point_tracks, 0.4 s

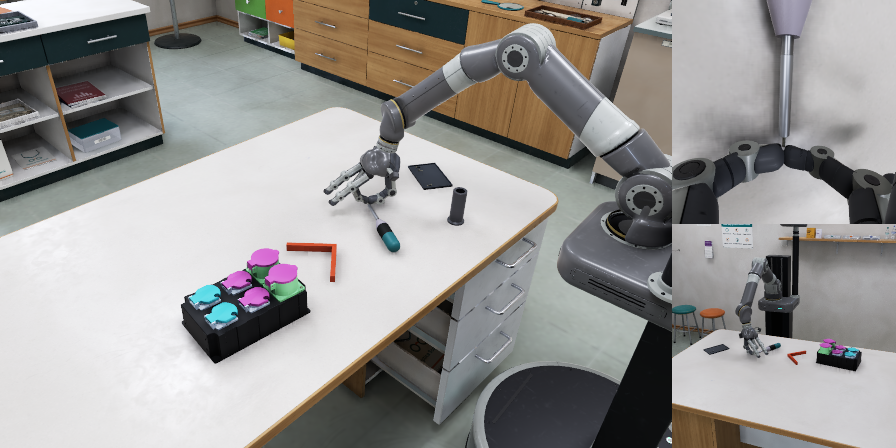R 91 -64 1661, -27 83 49, -93 -9 -37, 0, tips 0 -12 158, 30 116 164, 0 8 160, -30 116 164. Base. Camera 915, 1 -82 -57
0: (378.9, 164.9, 1.603)
1: (369.2, 201.3, 1.665)
2: (363.0, 200.6, 1.658)
3: (0.000, -0.012, 0.158)
4: (0.030, 0.116, 0.164)
5: (0.000, 0.008, 0.160)
6: (-0.030, 0.116, 0.164)
base: (0.000, 0.000, 0.000)

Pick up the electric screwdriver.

0: (379.0, 164.8, 1.603)
1: (370.7, 201.4, 1.667)
2: (361.6, 200.4, 1.656)
3: (0.000, -0.018, 0.158)
4: (0.030, 0.124, 0.157)
5: (0.000, 0.015, 0.160)
6: (-0.030, 0.124, 0.157)
